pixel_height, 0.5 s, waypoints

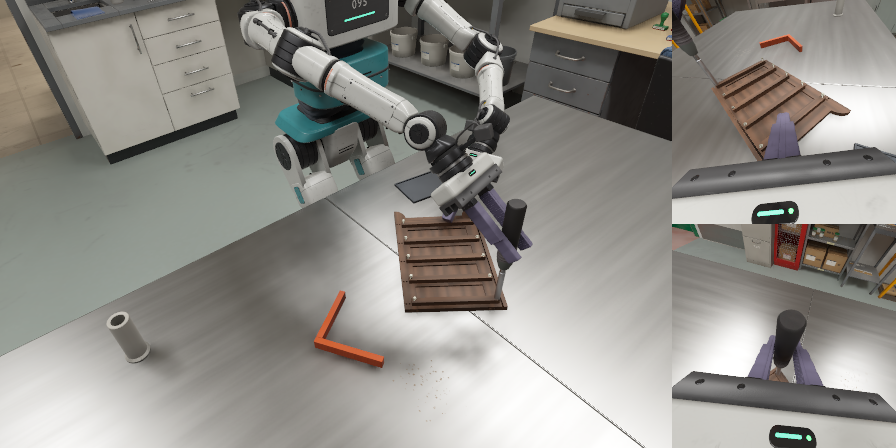R 268 543 558, 55 64 -53, -69 0 -72, 31. L 210 666 807, -49 57 -66, -80 0 60, 0. Base. Camera 703, -5 64 77, 100 8 0

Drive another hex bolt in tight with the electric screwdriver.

R498244190500500501469 L447218026501501499500
